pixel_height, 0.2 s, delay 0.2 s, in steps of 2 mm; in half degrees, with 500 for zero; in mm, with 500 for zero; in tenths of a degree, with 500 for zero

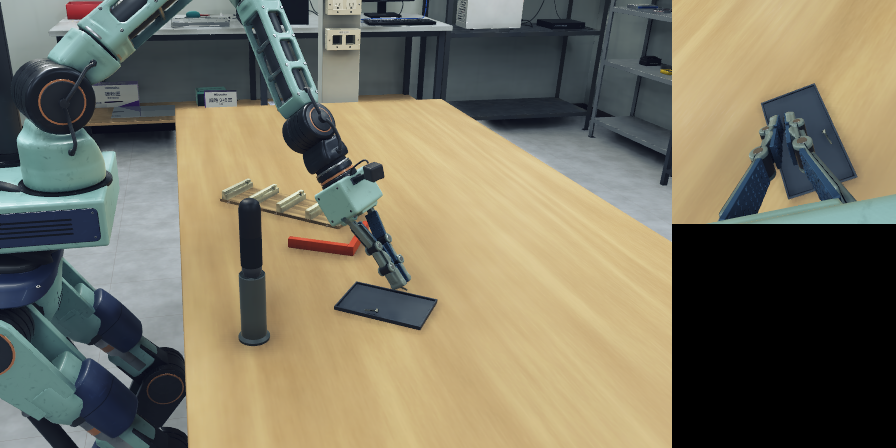R 109 517 990, 53 80 -29, -50 1 -87, 6. Base. Camera 1330, 1 40 92, 100 -2 0

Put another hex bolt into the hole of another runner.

R387248415513500521494 B500500500
